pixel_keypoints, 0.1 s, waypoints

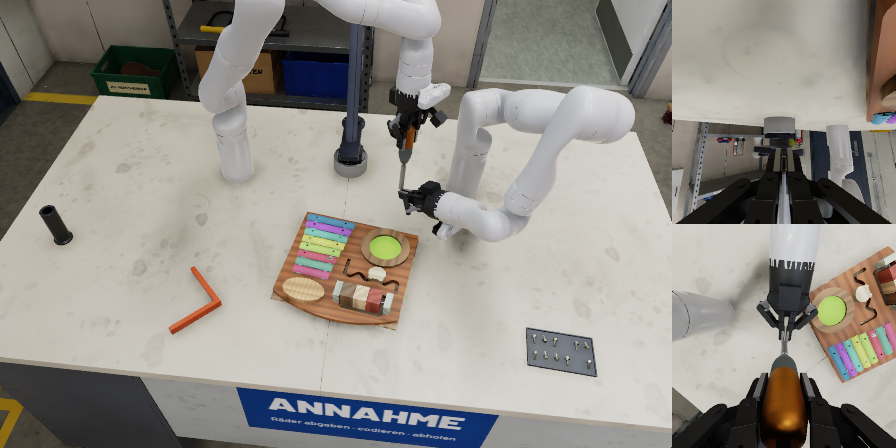R 172 -210 1293, 1 66 75, -73 52 -45, 34. L 188 -77 1416, -56 -25 79, -78 47 -41, 4. Camera 1103, 0 -66 -75

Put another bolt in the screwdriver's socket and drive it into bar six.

R575308501572367495567373507 L602470500564460497576450503
